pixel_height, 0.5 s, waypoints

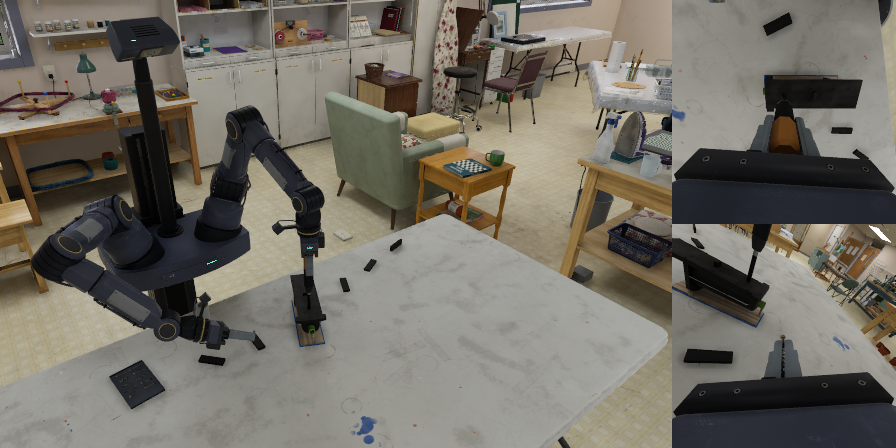R -230 963 1051, 92 34 19, 34 -50 -80, 2. L -71 834 1201, -1 100 1, -11 -1 99, 28. Base. Camera 1081, 1 50 87, 100 -1 0

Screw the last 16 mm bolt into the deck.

R267326135561515488499 L308268243500500500472 B500500500
